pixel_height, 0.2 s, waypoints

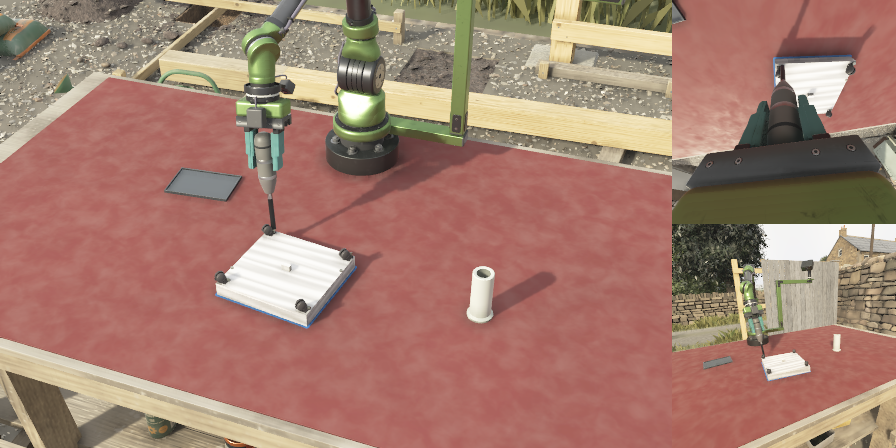R -159 932 1458, -1 96 -29, 95 -8 -29, 39. Camera 1116, -1 60 80, 100 2 0

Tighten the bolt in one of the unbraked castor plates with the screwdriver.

R265157192500500500490
